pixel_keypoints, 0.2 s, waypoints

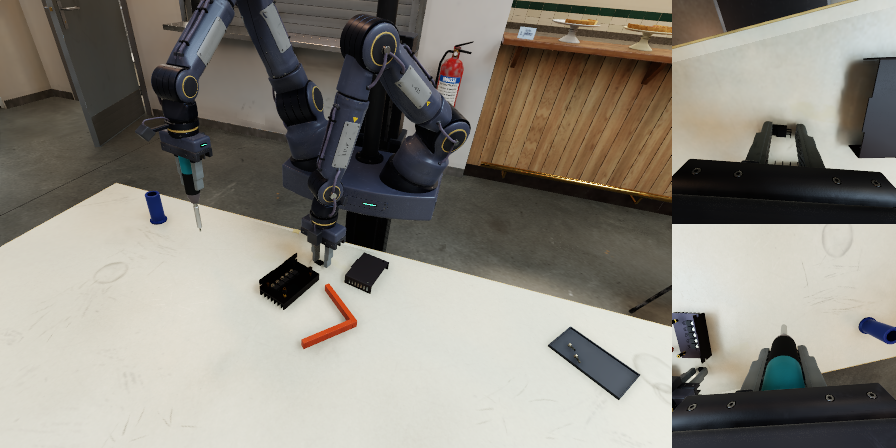R -341 -100 872, -7 83 55, -87 -32 38, 33. L -38 94 986, -6 82 57, 80 38 -46, 28. Base. Camera 1420, 6 -82 -57

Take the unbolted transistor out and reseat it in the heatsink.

R348362499359438507353433492 L487497500491557502479546498 B500500500
